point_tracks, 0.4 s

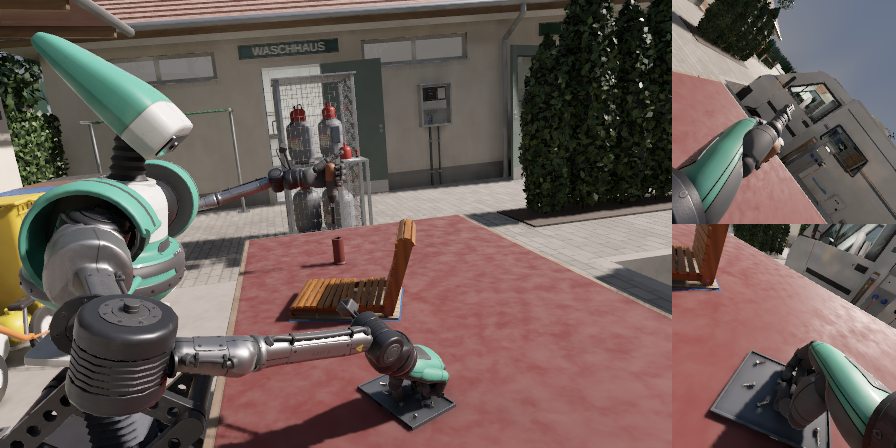R 131 297 807, -3 86 50, 85 -24 47, 0, tips 18 37 106, 19 57 107, 7 43 74, -10 40 66, -21 39 60. L 24 -168 1448, 79 6 -61, -60 23 -76, 0, tips 67 -95 79, 22 -52 84, 5 -50 84, -12 -47 82, -30 -55 81. Base. Camera 481, -9 -97 -22
0: (418.0, 342.3, 0.747)
1: (405.4, 395.0, 0.802)
2: (414.2, 390.3, 0.812)
3: (0.018, 0.037, 0.106)
4: (0.019, 0.057, 0.107)
5: (0.007, 0.043, 0.074)
6: (-0.010, 0.040, 0.066)
7: (-0.021, 0.039, 0.060)
10: (313.7, 170.0, 1.521)
11: (340.9, 170.0, 1.440)
12: (344.6, 169.1, 1.456)
13: (0.067, -0.095, 0.079)
14: (0.022, -0.052, 0.084)
15: (0.005, -0.050, 0.084)
16: (-0.012, -0.047, 0.082)
17: (-0.030, -0.055, 0.081)
base: (0.000, 0.000, 0.000)

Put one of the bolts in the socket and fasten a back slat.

0: (418.3, 344.2, 0.748)
1: (405.6, 396.7, 0.803)
2: (414.4, 391.9, 0.813)
3: (0.018, 0.042, 0.104)
4: (0.019, 0.052, 0.106)
5: (0.007, 0.043, 0.069)
6: (-0.010, 0.040, 0.061)
7: (-0.020, 0.040, 0.055)
10: (313.8, 169.7, 1.521)
11: (341.0, 170.0, 1.440)
12: (344.8, 169.1, 1.455)
13: (0.065, -0.096, 0.079)
14: (0.022, -0.051, 0.081)
15: (0.005, -0.050, 0.081)
16: (-0.012, -0.047, 0.079)
